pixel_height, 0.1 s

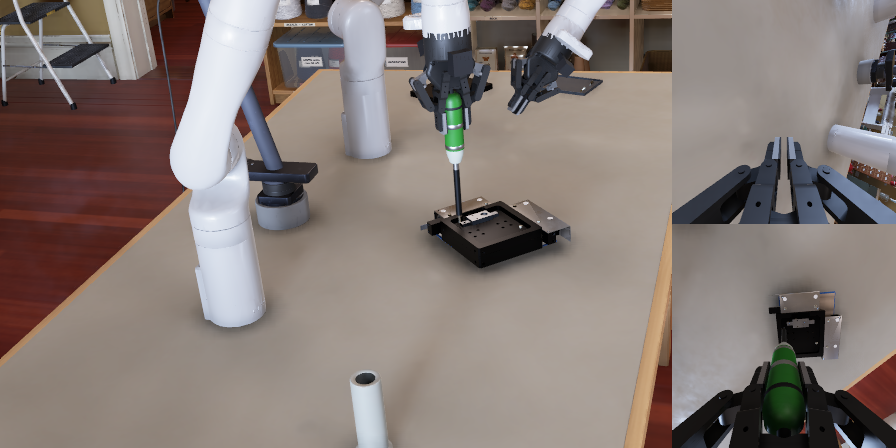R 119 608 1573, 0 100 -2, 94 1 33, 31. L 293 772 2038, -62 72 -30, -71 -68 -17, 6. Camera 851, -5 44 90, 99 12 0

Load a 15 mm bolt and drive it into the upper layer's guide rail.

R452119237500500500470 L522093082518479503502
